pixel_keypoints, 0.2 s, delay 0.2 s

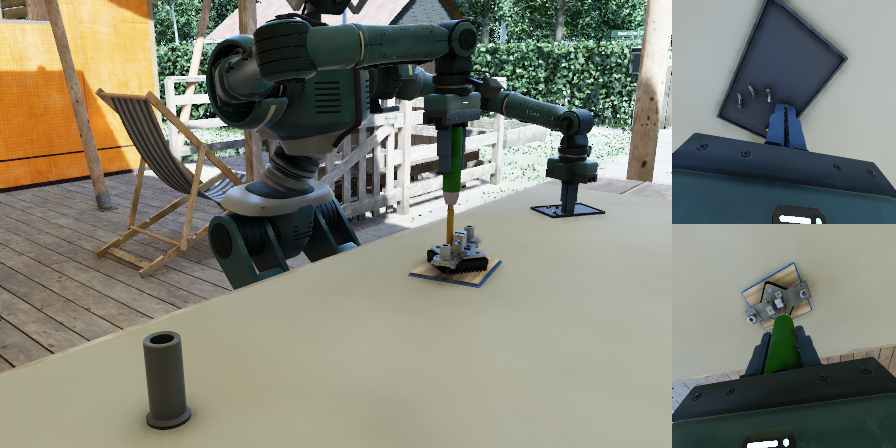R 201 -105 1071, 2 97 26, -67 21 -71, 31. L 567 -38 1497, 1 96 26, 57 21 -79, 3. Base. Camera 379, -1 -96 -26

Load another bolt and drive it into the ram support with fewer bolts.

R615310501616413491609415512 L734404500732477502726475498 B500500500
